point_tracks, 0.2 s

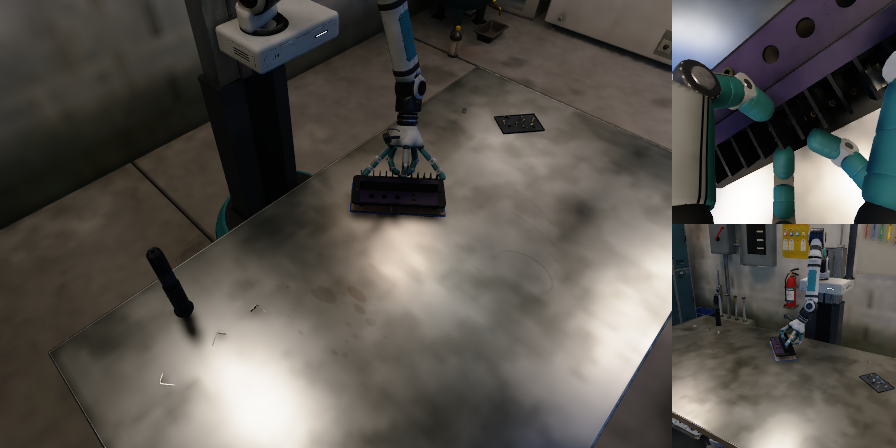R 196 -140 1307, -4 96 29, 7 -29 96, 36, tips 0 -25 132, 110 -34 133, 15 22 133, -16 21 132, -110 -36 131. Base. Camera 973, -1 -65 -76
0: (405.1, 134.4, 1.272)
1: (402.2, 177.5, 1.280)
2: (400.9, 173.9, 1.334)
3: (0.000, -0.025, 0.132)
4: (0.110, -0.034, 0.133)
5: (0.015, 0.022, 0.133)
6: (-0.016, 0.021, 0.132)
7: (-0.110, -0.036, 0.131)
base: (0.000, 0.000, 0.000)

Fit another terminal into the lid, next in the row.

0: (405.2, 134.2, 1.271)
1: (402.4, 177.5, 1.276)
2: (400.9, 173.6, 1.336)
3: (0.000, -0.027, 0.132)
4: (0.113, -0.037, 0.130)
5: (0.018, 0.025, 0.132)
6: (-0.018, 0.024, 0.132)
7: (-0.112, -0.036, 0.129)
